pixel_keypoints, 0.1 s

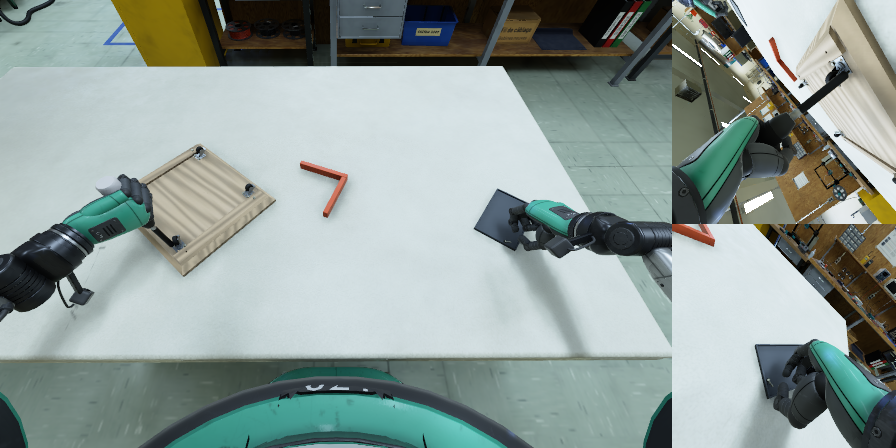R 394 26 621, -2 48 88, -20 -86 46, 2, tips 17 35 106, 18 59 108, 6 43 74, -10 40 66, -22 39 60. L -374 -73 530, -26 -75 61, -96 14 -23, 0, tips 35 -64 102, 20 -39 66, 5 -37 67, -10 -33 62, -22 -32 59. Base. Head 0 52. Camera 562, 0 -54 -84

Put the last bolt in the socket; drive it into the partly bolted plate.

R716473499682525497675508502t500500500i500500500m500500500r500501500l500500500 L287515501293442501305440501t500499500i500492490m500492495r499492494l501492489 B500500500 E500500
